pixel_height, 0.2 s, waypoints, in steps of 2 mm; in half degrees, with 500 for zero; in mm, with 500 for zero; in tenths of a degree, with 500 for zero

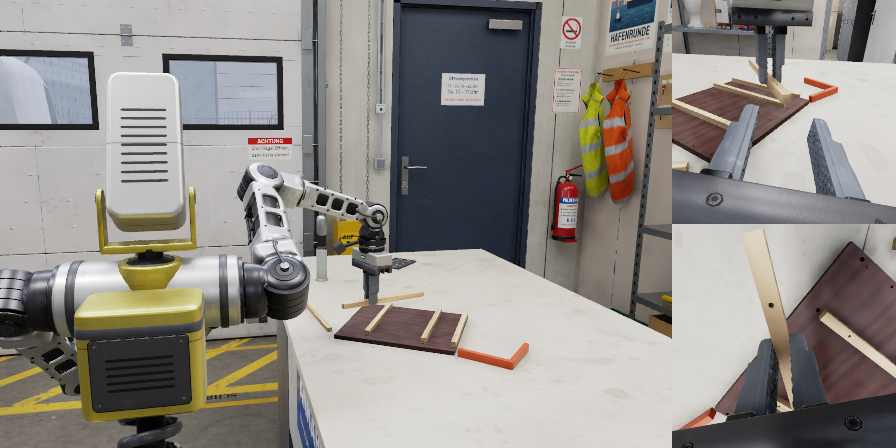R 87 414 1285, -1 100 -1, -50 1 87, 11. L -92 402 1227, 98 0 19, 19 18 -97, 40. Base. Camera 1301, 0 17 98, 100 0 0

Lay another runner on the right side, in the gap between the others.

R383301434501468501489 L296299450405500481500 B500500500
